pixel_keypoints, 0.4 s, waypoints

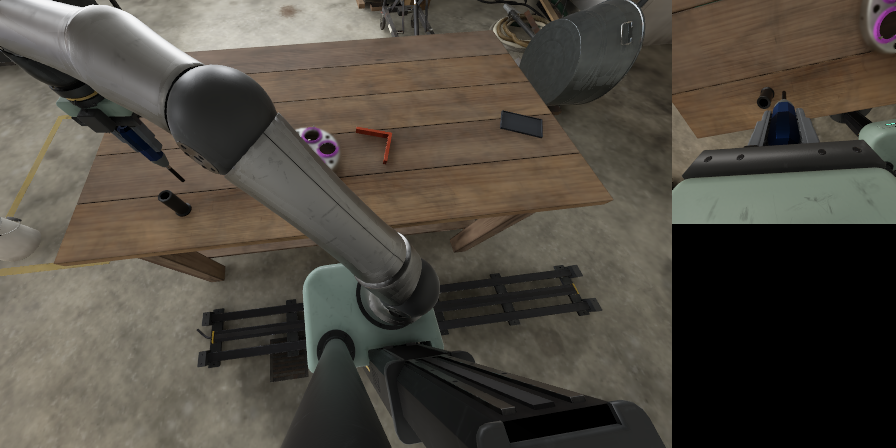R -423 -175 498, 1 40 91, 100 -1 0, 33. Base. Camera 631, 0 -40 -91

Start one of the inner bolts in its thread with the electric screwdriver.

R354272599375351574393346582 B500500500
